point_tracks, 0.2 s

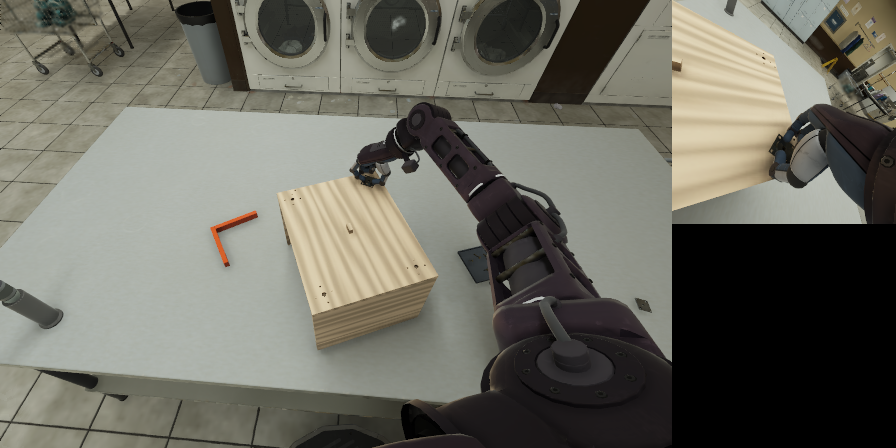R 76 -96 738, 0 62 78, -93 -29 23, 7, tips 15 26 90, 15 53 91, 6 38 53, -9 36 47, -18 36 43. Base. Head -26 51. Camera 711, 0 -62 -78
0: (372.5, 138.9, 0.644)
1: (373.4, 183.2, 0.735)
2: (362.2, 180.1, 0.742)
3: (0.015, 0.026, 0.090)
4: (0.015, 0.053, 0.091)
5: (0.006, 0.038, 0.053)
6: (-0.009, 0.036, 0.047)
7: (-0.018, 0.036, 0.043)
base: (0.000, 0.000, 0.000)
head: (-0.450, 0.897)

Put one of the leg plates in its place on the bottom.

0: (372.1, 138.3, 0.643)
1: (371.9, 182.4, 0.735)
2: (363.7, 180.2, 0.740)
3: (0.015, 0.032, 0.088)
4: (0.016, 0.048, 0.089)
5: (0.006, 0.037, 0.053)
head: (-0.448, 0.897)
